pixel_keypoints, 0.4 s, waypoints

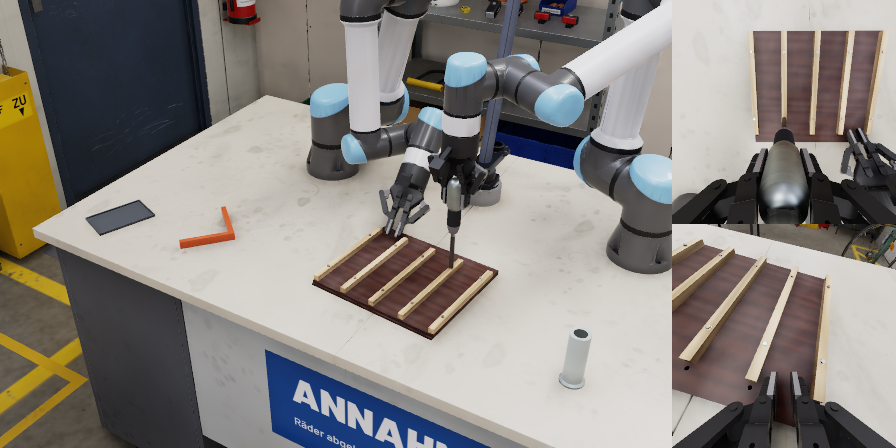R 141 5 1830, -35 93 -11, -91 -31 27, 14. L 249 -60 1604, 1 85 53, -78 -32 53, 35. Camera 1026, -2 -84 -54

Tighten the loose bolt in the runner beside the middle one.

R575435500565507500549500501 L622381502609453500627462503
